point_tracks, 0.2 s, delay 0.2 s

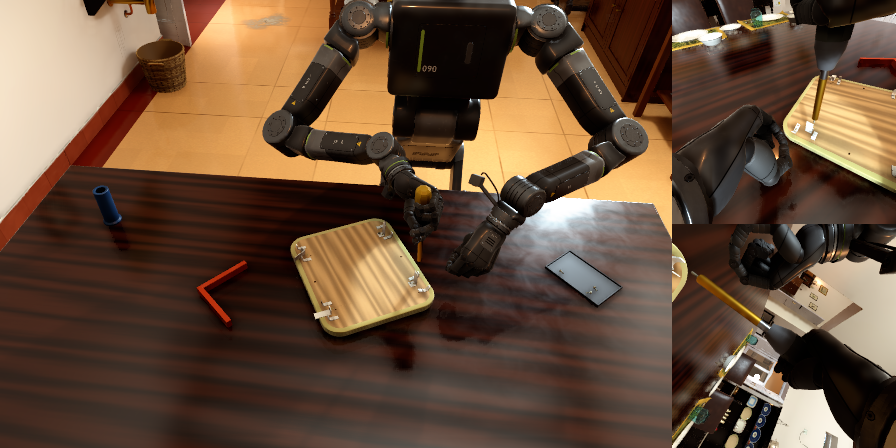R 156 25 1007, -28 77 -57, 96 21 -18, 0, tips 15 59 117, 22 48 123, 5 41 118, -10 39 73, -22 37 70. L 255 94 1165, -47 48 74, 37 -66 66, 0, tips 18 -40 106, 19 -51 108, 6 -43 68, -10 -42 61, -21 -40 55. Base. Camera 943, -1 -73 -68
0: (425.5, 190.5, 1.075)
1: (409.8, 234.6, 1.008)
2: (419.9, 236.8, 1.005)
3: (0.015, 0.059, 0.117)
4: (0.022, 0.048, 0.123)
5: (0.005, 0.041, 0.118)
6: (-0.010, 0.039, 0.073)
7: (-0.022, 0.037, 0.070)
10: (483.5, 240.5, 1.076)
11: (448.5, 261.4, 1.172)
12: (446.5, 267.7, 1.159)
13: (0.018, -0.040, 0.106)
14: (0.019, -0.051, 0.108)
15: (0.006, -0.043, 0.068)
16: (-0.010, -0.042, 0.061)
17: (-0.021, -0.040, 0.055)
base: (0.000, 0.000, 0.000)

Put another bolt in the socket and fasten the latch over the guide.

0: (418.0, 201.4, 1.092)
1: (412.6, 245.1, 1.015)
2: (422.7, 246.4, 1.014)
3: (0.023, 0.067, 0.112)
4: (0.020, 0.039, 0.119)
5: (0.005, 0.042, 0.119)
6: (-0.010, 0.041, 0.066)
7: (-0.020, 0.039, 0.060)
10: (469.5, 234.8, 1.084)
11: (448.4, 264.0, 1.179)
12: (445.8, 269.9, 1.166)
13: (0.018, -0.042, 0.105)
14: (0.020, -0.049, 0.107)
16: (-0.010, -0.042, 0.060)
